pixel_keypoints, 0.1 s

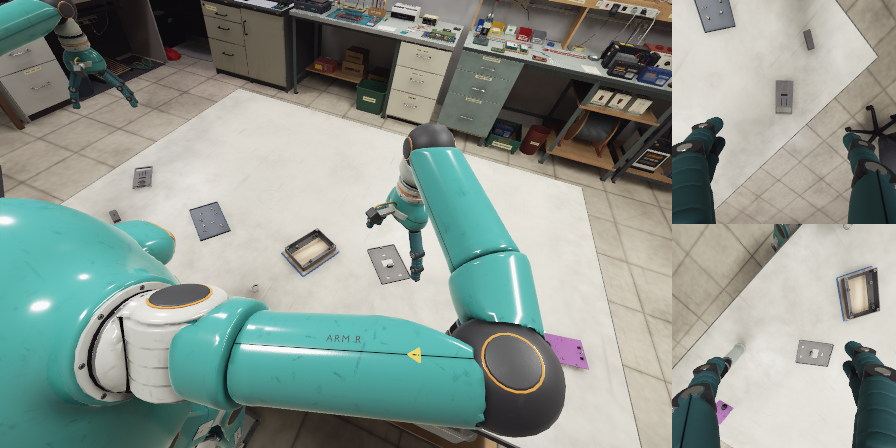R 118 44 615, -8 66 74, -46 -69 57, 126, tips 0 -75 146, 12 74 147, -12 74 147. L -681 -359 888, -8 66 74, -95 17 -26, 126, tips 0 75 146, 12 -74 147, -12 -74 147. Base. Camera 1530, 8 -66 -74

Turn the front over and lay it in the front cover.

R571469500t500500500i500500500m500500500 L251260511247326513296322507t500488500i500512500m500512500 B500500500
